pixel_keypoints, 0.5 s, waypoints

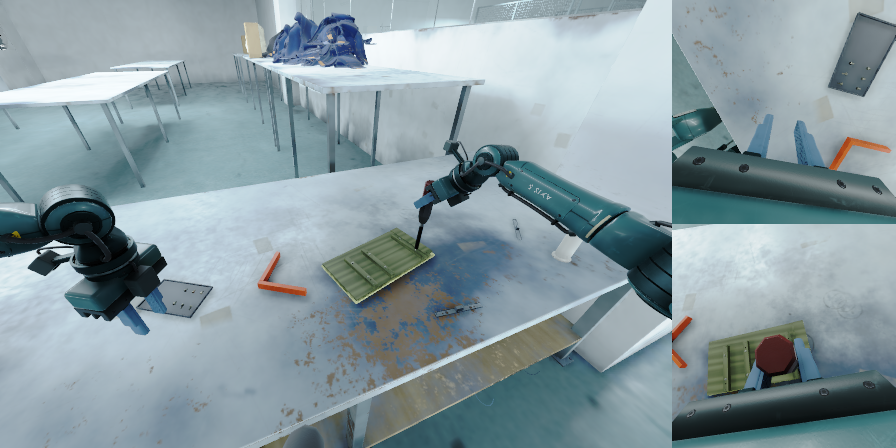R 236 -60 682, -37 31 88, 82 -33 46, 30. L -317 159 432, 0 82 57, 16 -57 81, 31. Base. Camera 1292, 0 -82 -57

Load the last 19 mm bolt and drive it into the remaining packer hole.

R620440511583471519588469499 L279561500 B500500500
